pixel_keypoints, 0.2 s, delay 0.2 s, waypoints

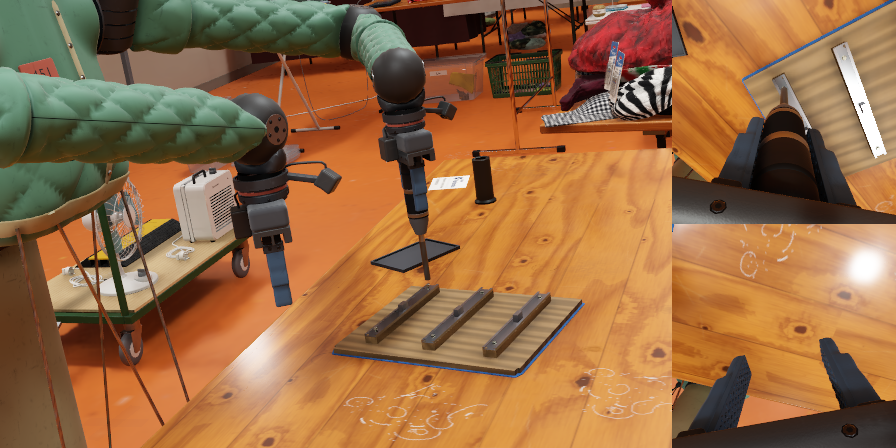R -71 81 1286, 15 95 28, 13 26 -96, 60. L 132 -39 1651, 16 94 29, 29 23 -93, 35. Camera 635, -15 -95 -29

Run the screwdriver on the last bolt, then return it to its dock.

R428460500442578500447608500 L572351499586460503576452497
